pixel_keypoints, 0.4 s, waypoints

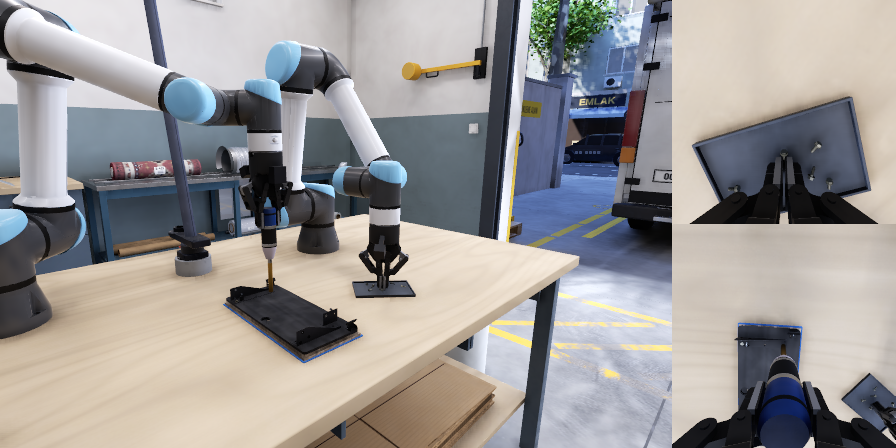R -157 -17 887, 0 97 23, 71 -16 68, 35. L 119 142 974, 0 98 22, -97 -5 24, 2. Camera 379, 0 -98 -22

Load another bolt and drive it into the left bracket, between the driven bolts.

R430412500423491505440487497 L547515501542582500548583501
